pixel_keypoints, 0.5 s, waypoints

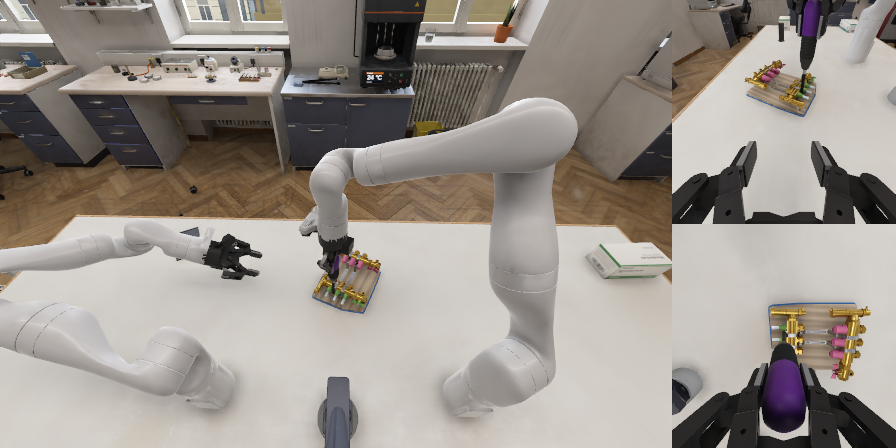R -9 110 744, 0 68 73, 44 -66 61, 35. L -260 125 818, 87 30 40, 6 73 -68, 60. Camera 826, 0 -68 -73

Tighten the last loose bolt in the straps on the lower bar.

R497504479495550496498543467 L378543500
